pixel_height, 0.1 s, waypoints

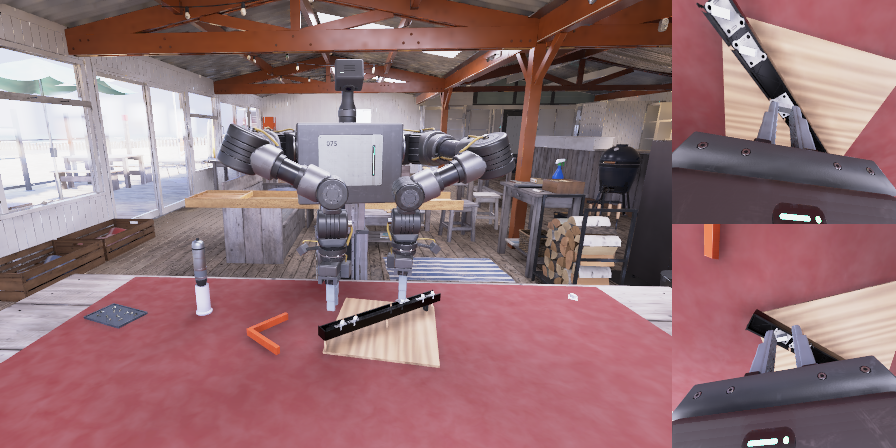R -10 421 865, 0 100 0, 21 0 98, 23. L 186 438 962, 0 100 0, -21 0 -98, 17. Base. Camera 527, 0 24 97, 100 0 0

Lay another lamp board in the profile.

R332302106 L401294083500500500498 B500500500
